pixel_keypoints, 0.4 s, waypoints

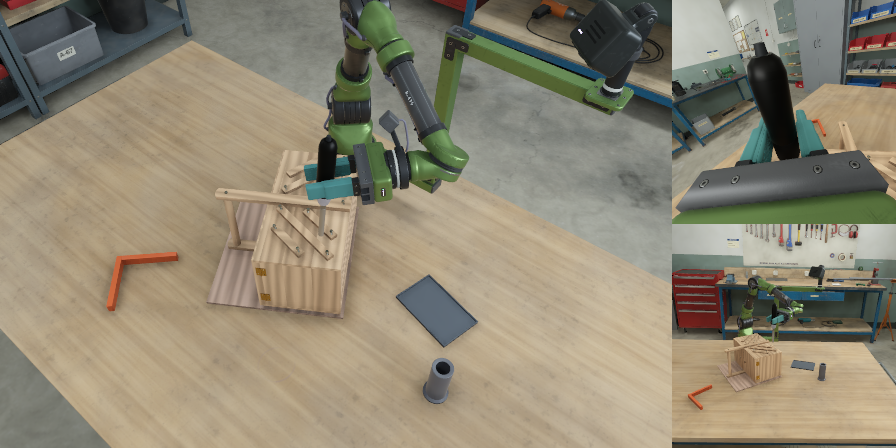R -37 -69 888, -99 15 2, -10 -74 67, 34. Camera 1745, 0 -65 -76

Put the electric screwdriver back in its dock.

R608479464542530454536516429
